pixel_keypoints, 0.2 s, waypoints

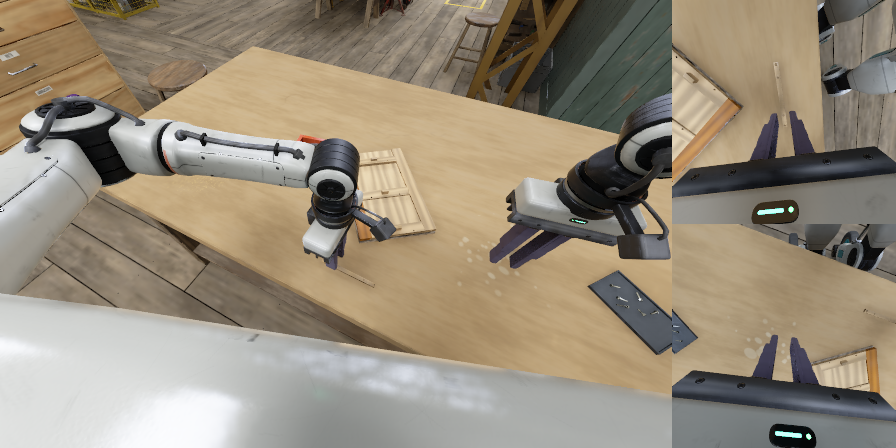R 310 61 439, 0 55 83, -95 -26 17, 23. L -2 73 523, 0 55 84, -46 74 -49, 22. Base. Camera 532, 0 -55 -84

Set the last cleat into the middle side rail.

R717493500 L496508517493563514501539514 B500500500
